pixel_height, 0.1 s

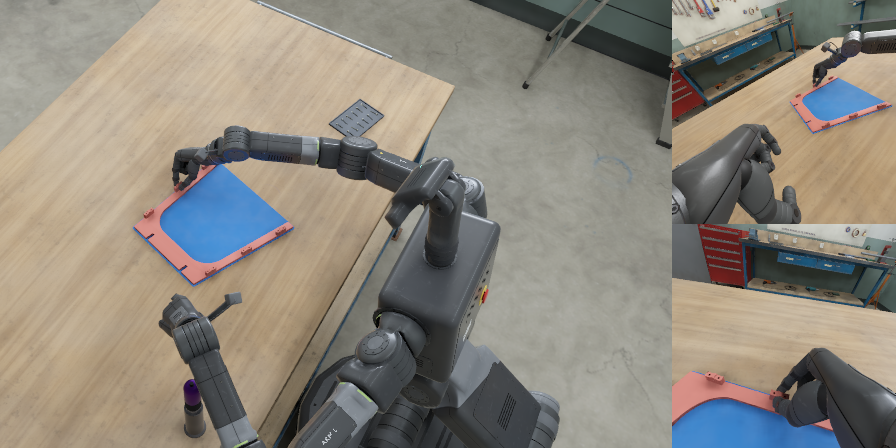R -223 1601 1265, -30 89 -34, -76 -1 65, 0, tips 15 37 124, 16 54 126, 7 45 63, -10 43 56, -22 42 51. L -118 1439 772, 24 94 24, 70 0 -71, 29, tips 16 -16 107, 16 -77 107, 6 -44 74, -10 -40 66, -22 -39 59. Base. Camera 1631, 10 80 59, 99 -12 0

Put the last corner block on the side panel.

R178184026500500500500t501512496i502488495m500500500r500500500l501500500 L197321193500500500501i500500500m500500500r500500499l500500499 B500500500
